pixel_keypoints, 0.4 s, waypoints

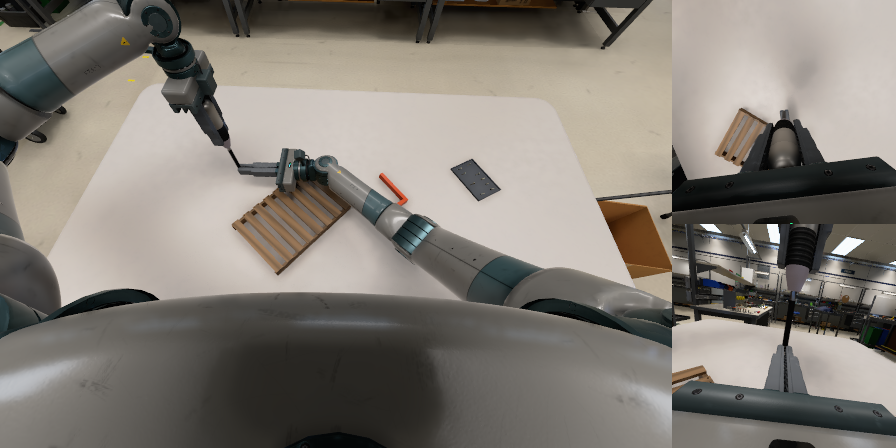R -285 -168 753, -100 -3 8, 6 -91 41, 2. L -295 -229 621, -1 41 91, 6 -91 41, 36. Base. Camera 707, 0 -42 -91

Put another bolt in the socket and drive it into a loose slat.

R445418501406424497408411502 L359301501384360489383369513 B500500500
